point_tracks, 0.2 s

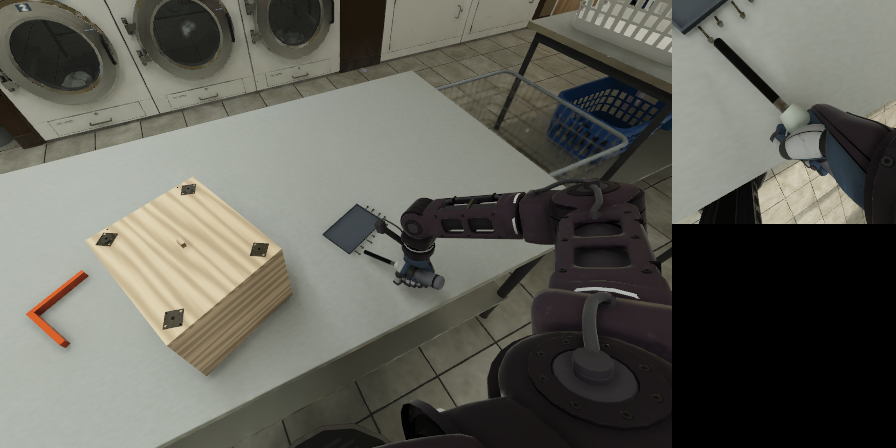R 148 153 717, -32 93 16, 54 4 84, 0, tips 30 55 86, 17 30 60, 5 28 60, -7 24 57, -17 23 56. Base. Head -26 51. Camera 696, 0 -62 -78
0: (420.0, 241.7, 0.697)
1: (398.8, 291.3, 0.709)
2: (402.0, 290.1, 0.726)
3: (0.030, 0.055, 0.086)
4: (0.017, 0.030, 0.060)
5: (0.005, 0.028, 0.060)
6: (-0.007, 0.024, 0.057)
7: (-0.017, 0.023, 0.056)
base: (0.000, 0.000, 0.000)
head: (-0.450, 0.897)

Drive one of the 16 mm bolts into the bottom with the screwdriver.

0: (417.6, 244.2, 0.707)
1: (396.4, 293.0, 0.718)
2: (399.8, 291.9, 0.734)
3: (0.028, 0.062, 0.081)
4: (0.018, 0.038, 0.044)
5: (0.004, 0.036, 0.045)
6: (-0.008, 0.034, 0.041)
7: (-0.018, 0.033, 0.038)
head: (-0.448, 0.897)
